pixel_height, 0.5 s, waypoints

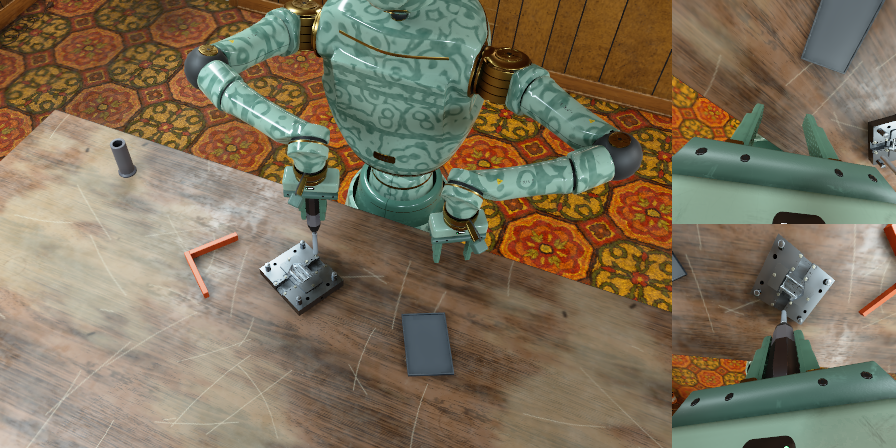R -68 1098 930, 0 100 0, -100 0 8, 29. L 228 1157 859, -1 100 0, -99 -1 -11, 56. Base. Camera 1279, -1 77 63, 100 2 0

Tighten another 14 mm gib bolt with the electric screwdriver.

R313213174501499499490 L451254122 B500500500
